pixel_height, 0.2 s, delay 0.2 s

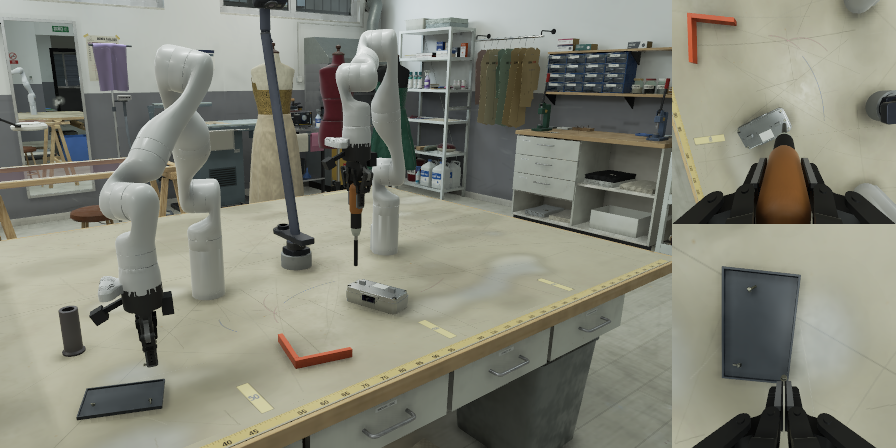R -366 529 954, 4 100 1, -34 1 94, 2. L 54 312 1395, 1 100 0, -47 0 88, 36. Camera 599, 0 27 96, 100 0 0

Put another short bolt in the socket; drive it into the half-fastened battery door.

R170344070500436500498 L355196288500500500484
